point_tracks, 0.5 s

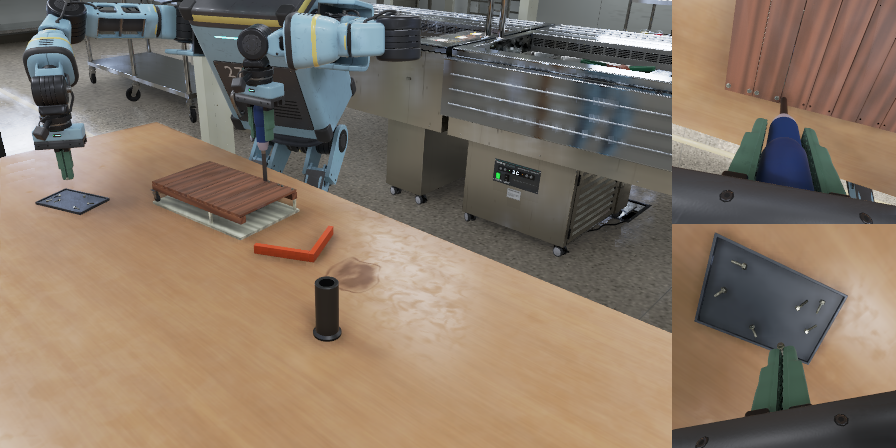R -665 -124 1519, 0 90 44, -98 9 -18, 2. L -172 -210 1428, 1 90 44, -80 -26 55, 34. Base. Camera 619, 0 -90 -44
0: (56.9, 126.1, 1.466)
1: (71.4, 172.6, 1.521)
2: (62.0, 173.3, 1.517)
10: (257.8, 81.3, 1.375)
11: (252.8, 130.7, 1.442)
12: (269.7, 134.8, 1.413)
base: (0.000, 0.000, 0.000)

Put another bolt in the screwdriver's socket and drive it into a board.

0: (61.8, 122.2, 1.461)
1: (86.2, 166.2, 1.520)
2: (76.9, 169.3, 1.514)
10: (235.2, 80.3, 1.381)
11: (244.1, 130.8, 1.442)
12: (255.9, 130.8, 1.417)
